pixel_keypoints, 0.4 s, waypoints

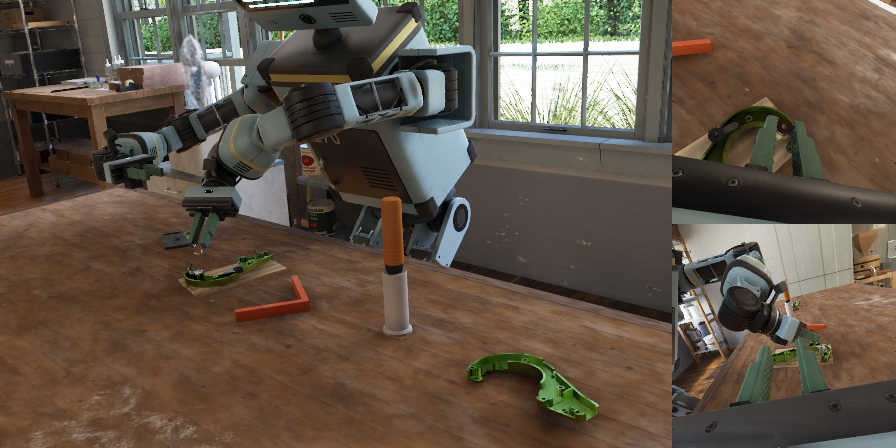R -419 -115 1544, 71 16 -68, -70 27 -67, 26. L -277 34 1370, -18 83 -52, -95 -1 31, 17. Base. Camera 1264, -7 -95 -30

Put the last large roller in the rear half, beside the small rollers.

R290415500324421498309427501 L372464510351534509359535513 B500500500
